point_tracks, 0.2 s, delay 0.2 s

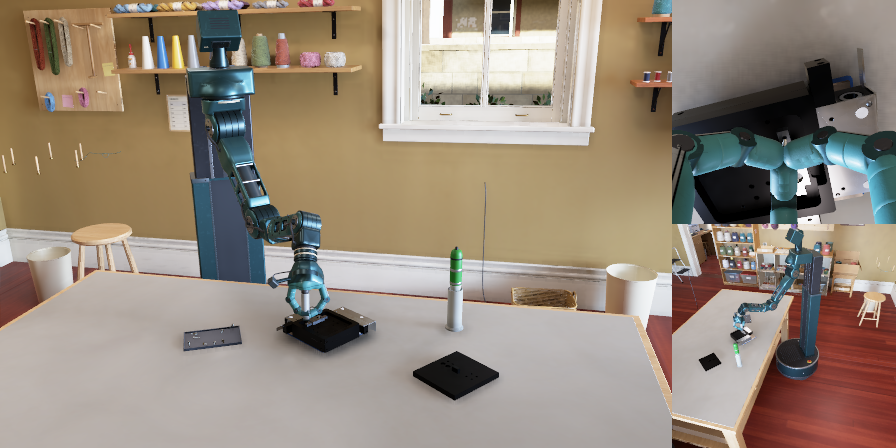R -73 243 1636, 3 95 31, 3 -31 95, 1, tips 0 -9 136, 8 4 136, -7 4 136. Base. Camera 1548, -3 -95 -30
0: (304.8, 274.0, 1.599)
1: (306.5, 318.7, 1.626)
2: (307.1, 315.1, 1.646)
3: (0.000, -0.009, 0.136)
4: (0.008, 0.004, 0.136)
5: (-0.007, 0.004, 0.136)
base: (0.000, 0.000, 0.000)

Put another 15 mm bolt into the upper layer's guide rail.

0: (305.3, 274.9, 1.600)
1: (306.9, 319.5, 1.628)
2: (307.5, 316.0, 1.647)
3: (0.000, -0.008, 0.135)
4: (0.006, 0.004, 0.135)
5: (-0.007, 0.003, 0.135)
